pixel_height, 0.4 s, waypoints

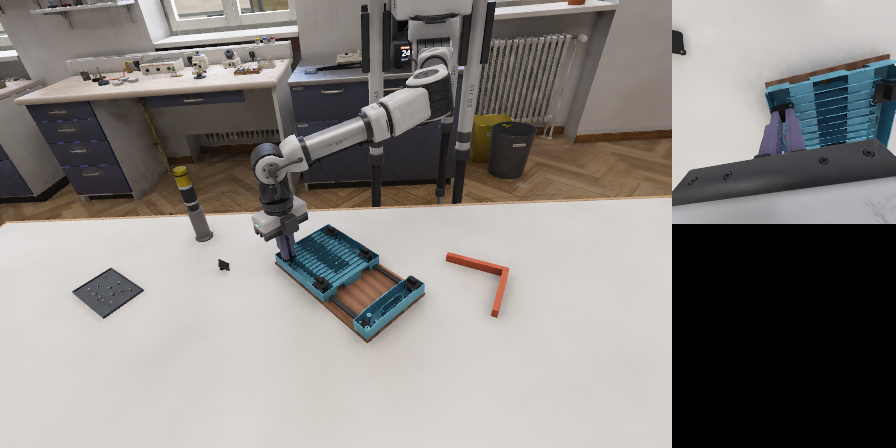R -154 522 630, 0 100 0, 75 0 66, 7. Base. Camera 573, -5 58 81, 100 8 0

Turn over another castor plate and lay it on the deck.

R287252049500500500514
